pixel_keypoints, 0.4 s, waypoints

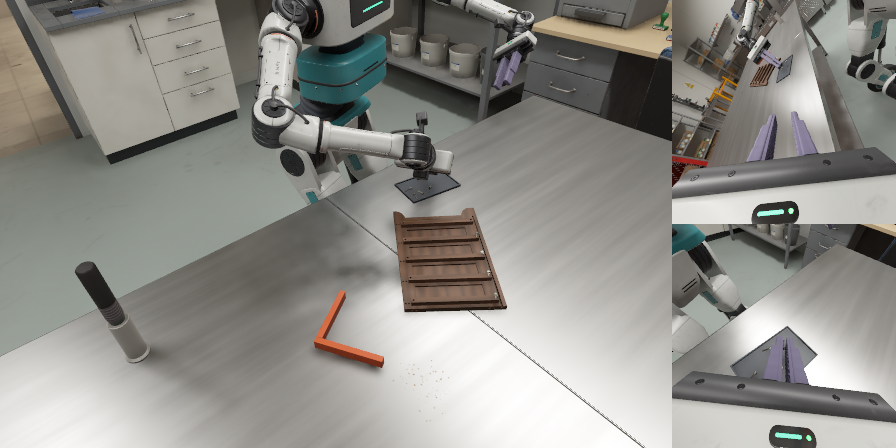R 256 -144 1173, 35 5 94, 92 19 -35, 6. L 516 -437 1368, -39 86 -34, -48 13 87, 27. Base. Camera 703, -8 -77 -64

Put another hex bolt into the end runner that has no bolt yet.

R597373462597406461604409463 L674246500658293500671284500
